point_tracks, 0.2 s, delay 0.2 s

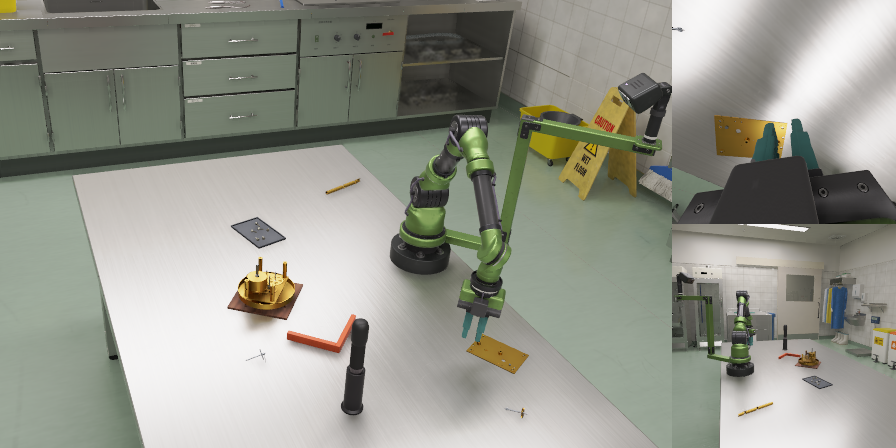R 312 248 1623, -12 86 50, -95 -24 19, 20. Camera 1079, 7 -87 -50
0: (482.8, 289.0, 1.563)
1: (479.8, 333.8, 1.620)
2: (462.7, 329.1, 1.627)

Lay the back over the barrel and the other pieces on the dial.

0: (511.2, 289.9, 1.591)
1: (509.4, 332.0, 1.653)
2: (493.1, 332.3, 1.648)
